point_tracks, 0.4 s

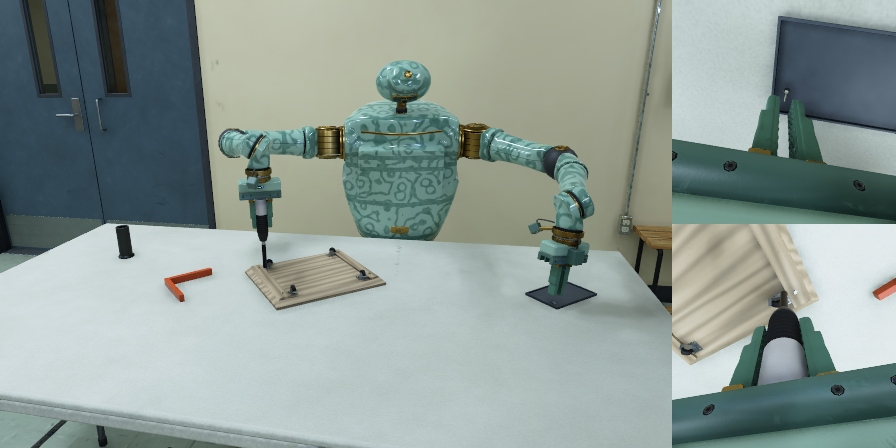R -202 -3 1411, 2 95 31, -98 8 -17, 31. L 529 158 1240, -9 97 25, 92 -2 40, 11. Base. Camera 578, -2 -95 -30
0: (258.2, 179.1, 1.374)
1: (270.5, 221.2, 1.416)
2: (251.7, 222.7, 1.407)
10: (564.8, 241.1, 1.211)
11: (559.8, 288.3, 1.246)
12: (550.3, 289.2, 1.234)
base: (0.000, 0.000, 0.000)

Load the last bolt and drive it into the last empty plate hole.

0: (258.0, 180.8, 1.376)
1: (264.9, 223.2, 1.415)
2: (257.3, 223.8, 1.411)
10: (563.2, 242.6, 1.216)
11: (558.2, 289.6, 1.251)
12: (549.2, 290.8, 1.238)
